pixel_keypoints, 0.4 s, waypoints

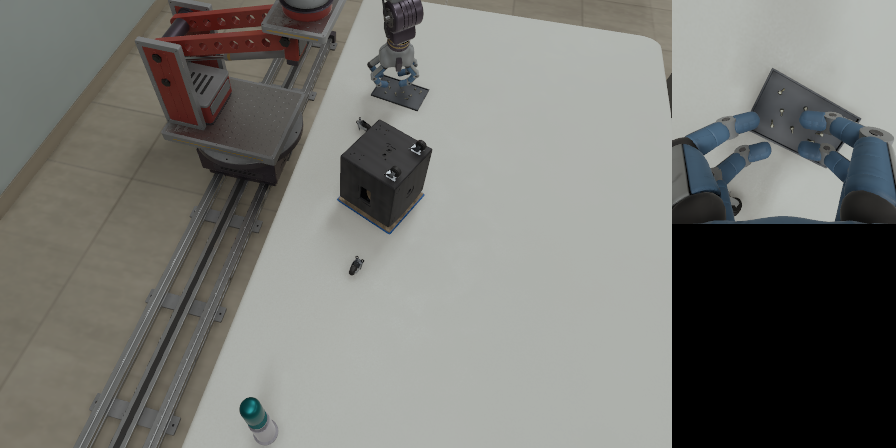R 162 -412 1404, 0 38 92, 100 -6 2, 39, tips 18 -32 132, 18 23 131, -18 23 130, -18 -22 130. Base. Camera 1001, 0 -54 -84

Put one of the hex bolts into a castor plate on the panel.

R557239521547279521560280519t500510499i500489500m500489500r500510500 B500500500
